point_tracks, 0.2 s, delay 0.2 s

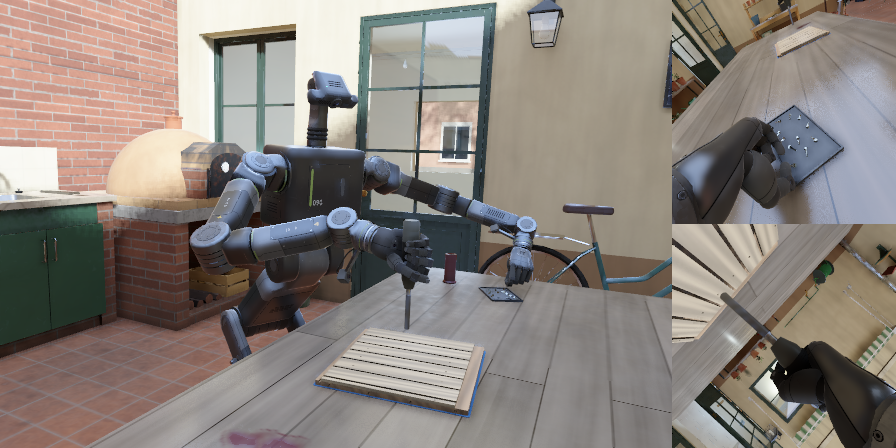R 168 89 955, 30 23 -93, 92 19 34, 0, tips 36 65 102, 20 35 71, 6 34 71, -9 30 68, -20 28 67. L 565 207 1656, -28 95 12, 19 -6 98, 4, tips 17 -33 106, 18 -61 108, 7 -43 74, -10 -41 66, -21 -39 60. Base. Camera 1198, 3 -99 -14
0: (397.6, 251.7, 1.067)
1: (419.0, 268.7, 0.952)
2: (428.0, 270.4, 0.959)
3: (0.036, 0.065, 0.102)
4: (0.020, 0.035, 0.071)
5: (0.006, 0.034, 0.071)
6: (-0.009, 0.030, 0.068)
7: (-0.020, 0.028, 0.067)
10: (518.2, 251.5, 1.642)
11: (505.9, 285.3, 1.668)
12: (506.9, 286.6, 1.644)
13: (0.017, -0.033, 0.106)
14: (0.018, -0.061, 0.108)
15: (0.007, -0.043, 0.074)
16: (-0.010, -0.041, 0.066)
17: (-0.021, -0.039, 0.060)
base: (0.000, 0.000, 0.000)

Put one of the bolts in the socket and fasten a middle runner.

0: (397.7, 251.3, 1.066)
1: (419.1, 268.8, 0.952)
2: (428.2, 270.4, 0.958)
3: (0.034, 0.073, 0.096)
4: (0.021, 0.046, 0.057)
5: (0.005, 0.042, 0.055)
6: (-0.011, 0.042, 0.048)
7: (-0.023, 0.040, 0.046)
10: (517.1, 255.6, 1.645)
11: (504.8, 289.3, 1.669)
12: (506.1, 290.7, 1.646)
13: (0.018, -0.034, 0.106)
